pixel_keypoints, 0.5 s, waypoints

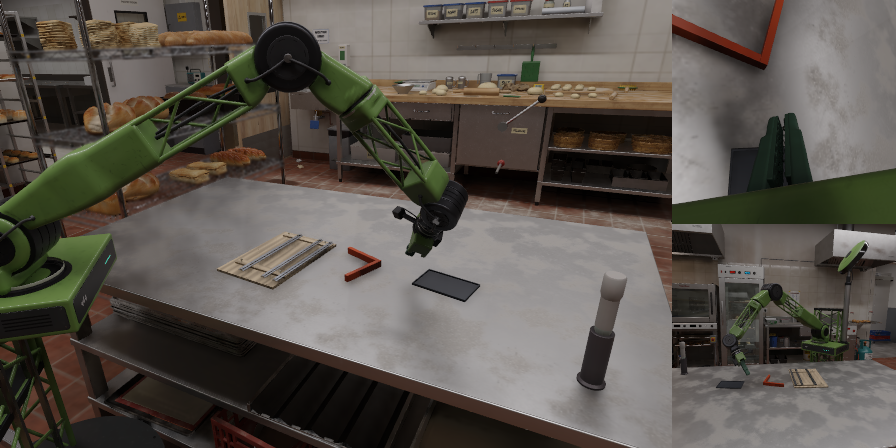R 199 78 1216, -19 50 85, 30 -79 53, 5. Base. Camera 601, -3 -93 -38

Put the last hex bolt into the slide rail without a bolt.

R564490542551535531549527527 B500500500
